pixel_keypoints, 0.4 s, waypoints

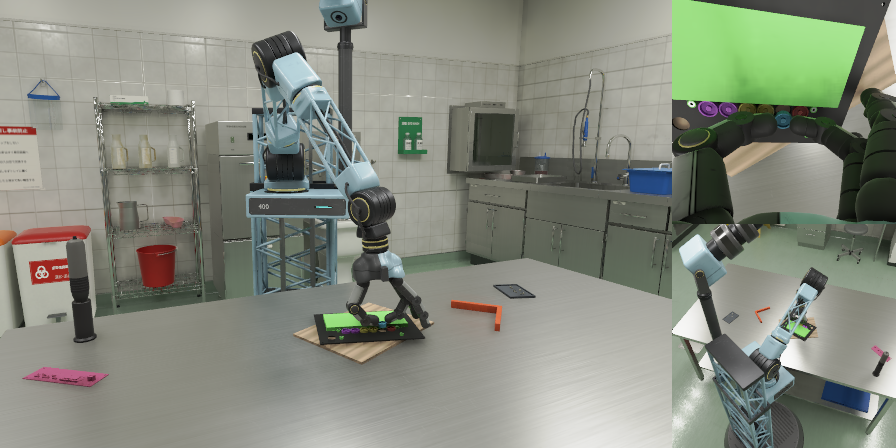R 109 231 1052, 10 98 19, 98 -14 16, 12, tips 0 -20 158, 30 95 177, 0 16 160, -30 95 176. Base. Camera 444, 0 -98 -17

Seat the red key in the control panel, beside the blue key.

R541575503540649504549647502t500504498i500500500m500495498r500501500 B500500500
